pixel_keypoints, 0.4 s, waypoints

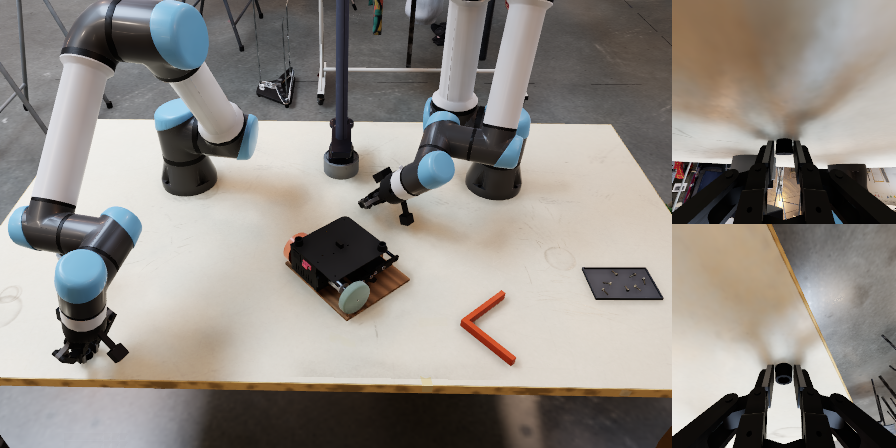R -488 246 1112, -29 60 75, -51 56 -65, 23. L 86 -62 1474, -49 21 85, -72 45 -53, 22. Camera 937, 0 -76 -65

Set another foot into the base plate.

R249642501256680494248691507 L558445500529465504534461496
